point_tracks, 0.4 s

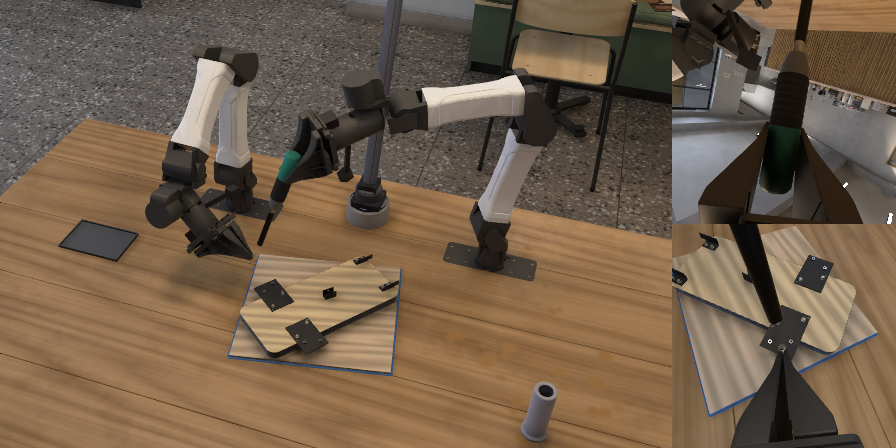R -177 61 1552, 62 78 8, -42 42 -81, 1. L -88 -93 1431, -89 42 -17, 43 65 -63, 30. Camera 1150, 1 -77 -64
0: (210.0, 206.6, 1.542)
1: (250.3, 250.7, 1.561)
2: (244.9, 255.5, 1.543)
10: (345.0, 147.5, 1.451)
11: (292.9, 181.5, 1.415)
12: (282.5, 165.3, 1.446)

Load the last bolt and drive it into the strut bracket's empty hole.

0: (210.0, 206.6, 1.542)
1: (250.1, 250.9, 1.560)
2: (245.1, 255.3, 1.544)
10: (341.7, 149.8, 1.461)
11: (288.4, 181.4, 1.427)
12: (280.4, 168.4, 1.452)
